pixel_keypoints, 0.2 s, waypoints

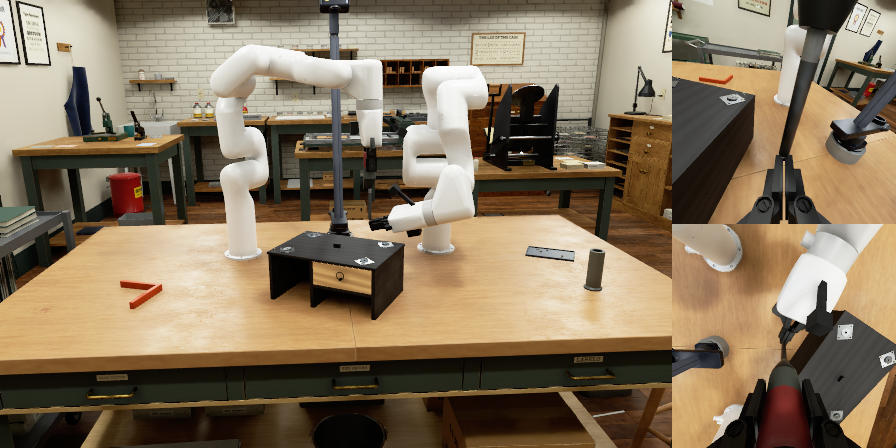R 99 -178 1511, 3 96 27, 8 27 -96, 36. L 125 0 1555, -89 19 42, 31 -43 85, 2. Camera 585, -1 -96 -27

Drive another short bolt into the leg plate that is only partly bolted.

R532343500534405488532407511 L579487501541497498540500502
